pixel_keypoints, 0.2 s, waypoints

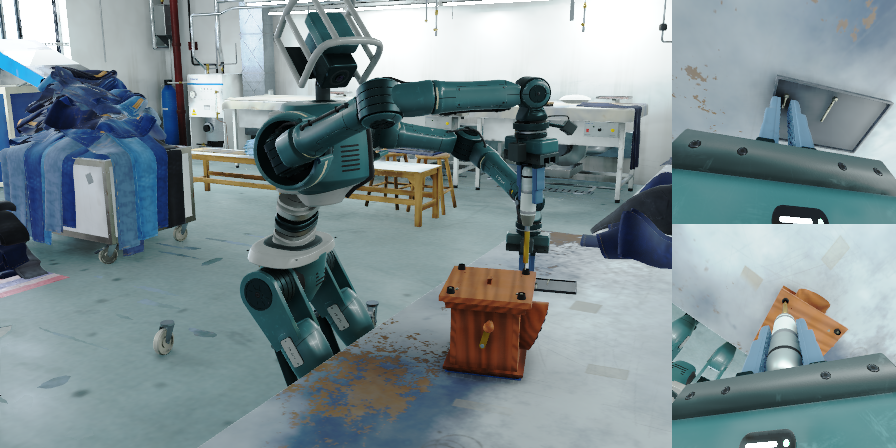R 398 -58 1436, 6 97 25, 43 20 -88, 31. L 519 141 1916, 2 97 24, 94 6 -32, 11. Base. Camera 623, -2 -97 -24

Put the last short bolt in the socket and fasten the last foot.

R692374501689459492695463511 L691513500 B500500500
